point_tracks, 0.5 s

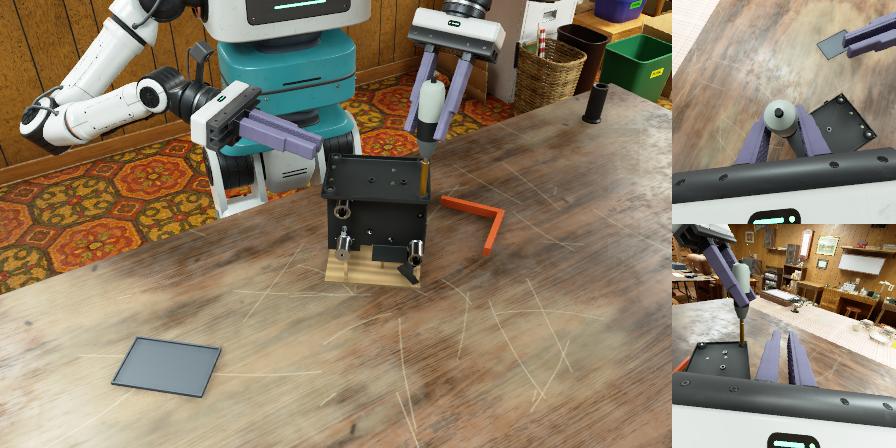R -38 -115 915, 91 37 -21, -40 58 -71, 12. L 135 -143 928, -30 95 13, -86 -32 41, 37. Base. Camera 798, -1 -78 -63
0: (238.5, 118.3, 0.941)
1: (314.0, 139.9, 0.927)
2: (304.8, 150.4, 0.904)
10: (450.6, 48.8, 0.913)
11: (407.9, 122.7, 0.940)
12: (442.5, 132.6, 0.917)
base: (0.000, 0.000, 0.000)

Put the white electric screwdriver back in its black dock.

0: (238.5, 118.5, 0.941)
1: (314.1, 139.9, 0.927)
2: (304.8, 150.4, 0.904)
10: (452.1, 36.9, 0.902)
11: (411.9, 112.9, 0.927)
12: (440.9, 120.9, 0.908)
